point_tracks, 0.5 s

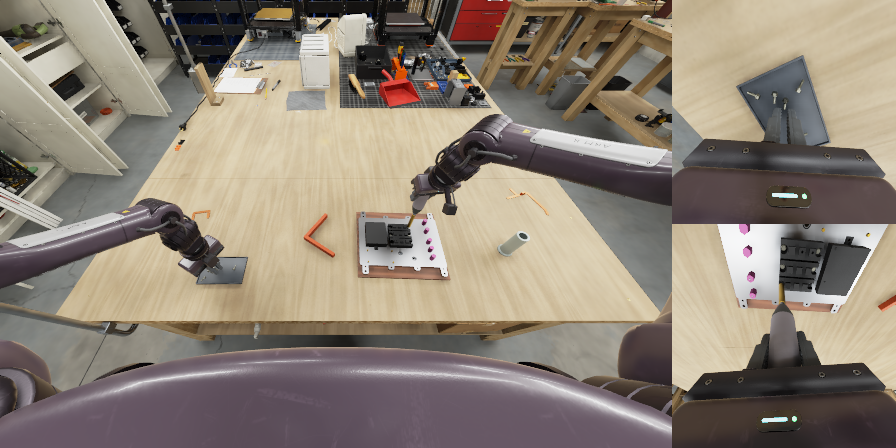R 261 -85 692, -5 23 97, -99 11 -7, 36. L -392 147 734, -1 57 82, 47 -72 51, 8. Base. Head 0 55. Camera 711, 0 -57 -82
0: (438.8, 179.1, 0.576)
1: (428.2, 194.6, 0.694)
2: (410.8, 196.4, 0.690)
10: (197.2, 250.4, 0.636)
11: (218.6, 264.2, 0.742)
12: (212.2, 271.4, 0.727)
base: (0.000, 0.000, 0.000)
head: (-0.002, 0.959)

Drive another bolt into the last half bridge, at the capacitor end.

0: (438.4, 180.4, 0.578)
1: (422.3, 196.1, 0.696)
2: (416.1, 196.8, 0.694)
10: (198.7, 251.9, 0.643)
11: (219.7, 265.2, 0.749)
12: (213.3, 272.5, 0.734)
